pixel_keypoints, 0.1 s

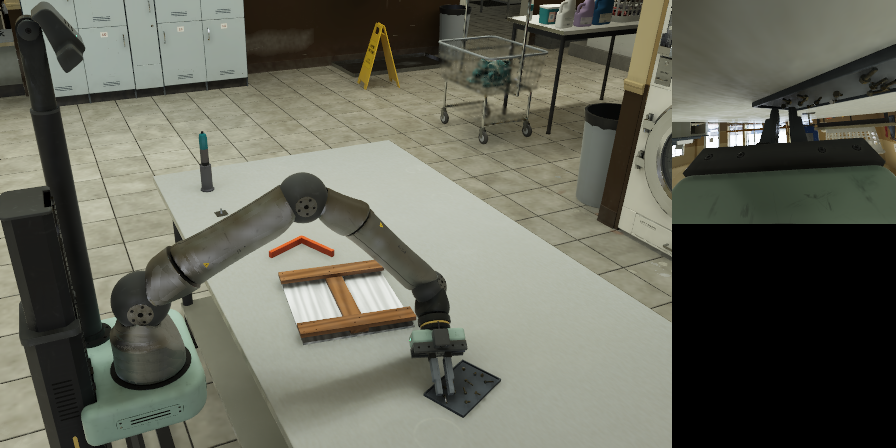R 221 335 1321, 8 88 -47, 100 -4 9, 13. Base. Camera 919, 0 -89 -45

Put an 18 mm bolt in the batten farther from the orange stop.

R598662501 B500500500
